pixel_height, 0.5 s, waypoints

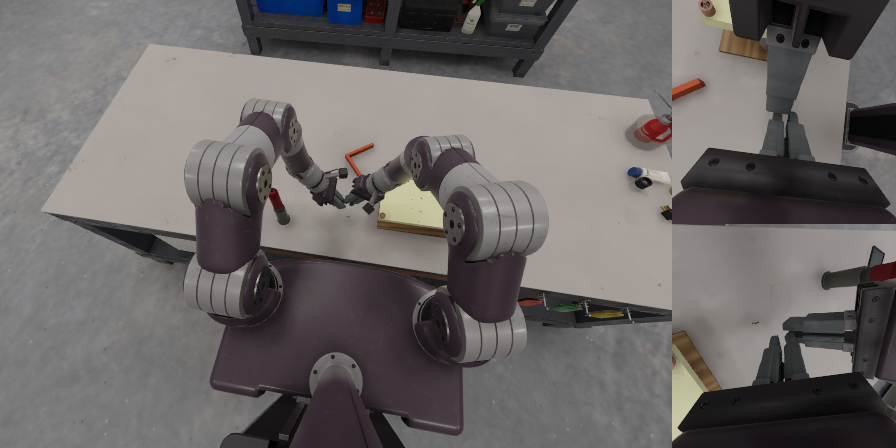R 48 815 439, -53 84 8, -83 -54 14, 9. L 17 829 434, 53 84 -10, -16 -1 -99, 8. Base. Camera 940, 0 92 40, 100 0 0

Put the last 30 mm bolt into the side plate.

R355198143499500496501 L332198139505504504501 B500500500
